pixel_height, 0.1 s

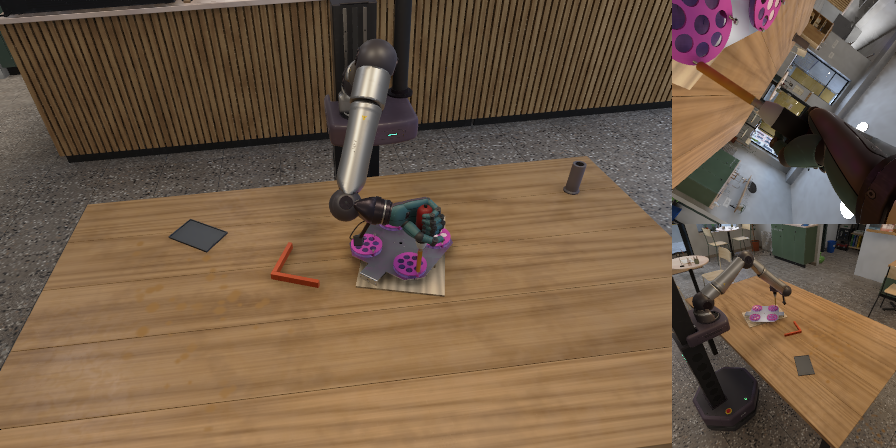R 214 691 797, 70 16 -69, 69 9 72, 0, tips 35 60 104, 20 35 72, 6 33 71, -9 30 66, -22 30 63. Base. Camera 877, -3 62 78, 100 4 0

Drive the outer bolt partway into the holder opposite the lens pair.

R444239183500500500500t499503499i501512484m499511488r500511487l501510486
